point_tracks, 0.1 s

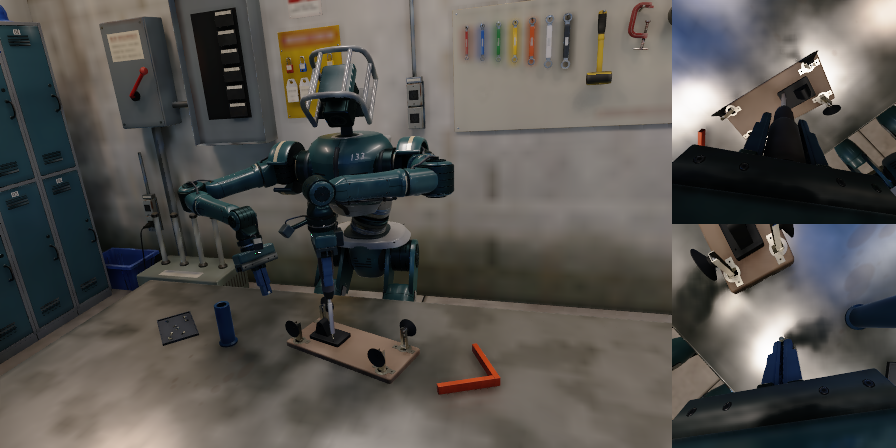R -193 183 1349, 31 95 6, -76 28 -58, 2. L -21 123 1143, 8 94 32, -16 -30 94, 36. Base. Camera 677, -10 -94 -32
0: (251.4, 248.2, 1.342)
1: (268.5, 287.9, 1.355)
2: (261.8, 290.8, 1.342)
10: (321.0, 227.5, 1.105)
11: (324.1, 271.0, 1.169)
12: (327.7, 280.7, 1.117)
base: (0.000, 0.000, 0.000)

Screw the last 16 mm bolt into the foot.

0: (251.5, 248.2, 1.342)
1: (268.2, 288.1, 1.355)
2: (262.1, 290.7, 1.343)
10: (320.9, 226.4, 1.105)
11: (325.0, 273.0, 1.153)
12: (326.3, 276.4, 1.134)
